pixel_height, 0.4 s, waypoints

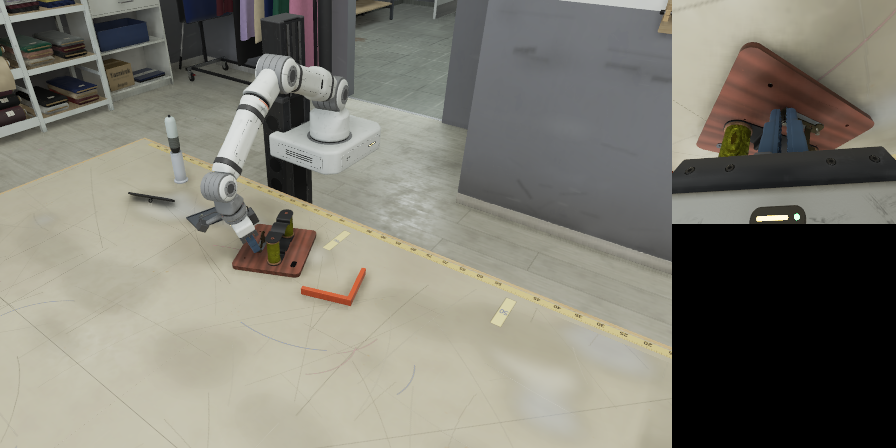R -220 811 1104, 28 94 19, -47 -3 88, 6. Base. Camera 844, 0 55 83, 100 0 0

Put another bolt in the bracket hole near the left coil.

R254246031500500500494 B500500500
